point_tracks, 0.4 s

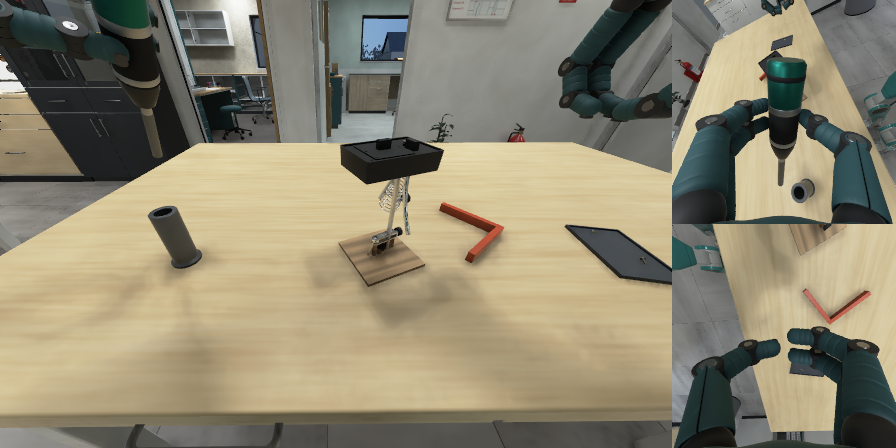R 258 -99 213, 2 82 57, 2 -57 82, 6, tips 0 -12 129, 12 11 131, -12 11 131. L -179 -159 188, 84 36 41, -11 85 -52, 28, tips 0 23 145, 12 -22 146, -12 -22 146. Base. Head 0 35. Camera 285, 0 -82 -58
0: (730.6, -82.8, 0.145)
1: (620.8, 121.2, 0.202)
2: (593.6, 116.1, 0.224)
3: (0.000, -0.012, 0.129)
4: (0.012, 0.011, 0.131)
5: (-0.012, 0.011, 0.131)
10: (-115.4, -102.7, 0.139)
11: (102.9, 45.8, 0.176)
12: (137.6, 22.4, 0.201)
13: (0.000, 0.023, 0.145)
14: (0.012, -0.022, 0.146)
15: (-0.012, -0.022, 0.146)
base: (0.000, 0.000, 0.000)
head: (0.001, 0.613)

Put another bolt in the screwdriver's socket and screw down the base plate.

0: (730.2, -82.4, 0.145)
1: (620.8, 121.4, 0.202)
2: (593.5, 116.3, 0.224)
5: (-0.012, 0.011, 0.130)
10: (-81.4, 12.1, 0.193)
11: (78.2, 45.4, 0.209)
12: (99.5, 41.7, 0.232)
13: (0.000, 0.001, 0.137)
14: (0.012, -0.005, 0.140)
15: (-0.012, -0.005, 0.140)
